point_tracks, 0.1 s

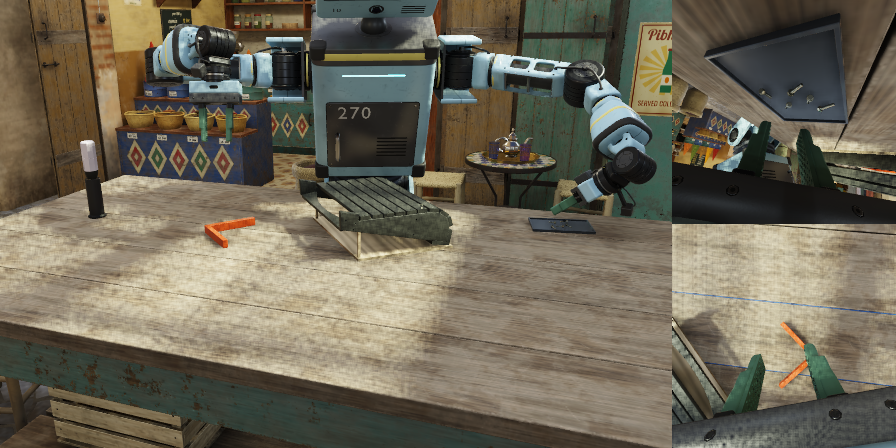R -270 -198 1371, 0 100 6, -100 0 1, 44. L 565 -41 1528, -55 45 70, -68 24 -69, 30. Base. Camera 498, -1 -95 -32
0: (214.9, 81.8, 1.364)
1: (229.9, 135.3, 1.370)
2: (201.5, 135.4, 1.371)
10: (600.0, 183.6, 1.444)
11: (554.7, 209.1, 1.511)
12: (563.2, 204.8, 1.545)
base: (0.000, 0.000, 0.000)

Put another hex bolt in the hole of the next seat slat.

0: (214.8, 81.8, 1.364)
1: (229.8, 135.4, 1.370)
2: (201.4, 135.5, 1.371)
10: (600.3, 184.6, 1.445)
11: (555.1, 210.2, 1.512)
12: (563.5, 205.7, 1.547)
